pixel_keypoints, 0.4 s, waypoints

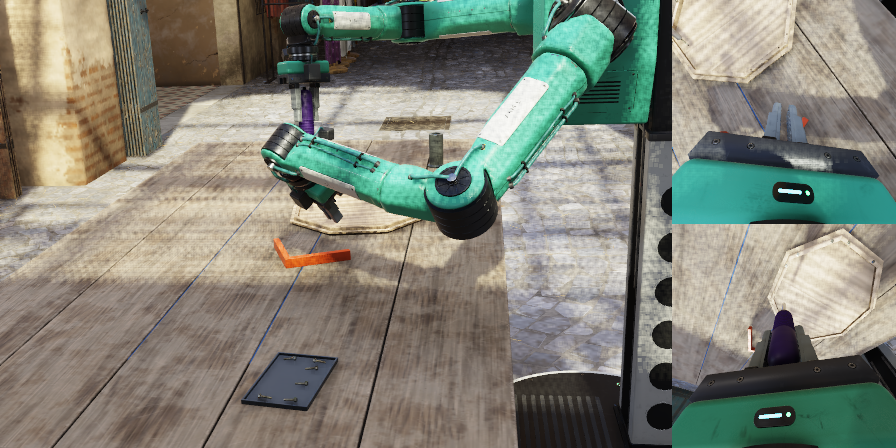R -67 -242 1899, 5 99 13, 82 -12 57, 33. L -6 -20 1688, 41 57 72, 66 36 -66, 10. Base. Camera 589, -5 -95 -31

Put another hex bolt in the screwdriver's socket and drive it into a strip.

R453273517449352515464352512 L468448433496524428486510433 B500500500
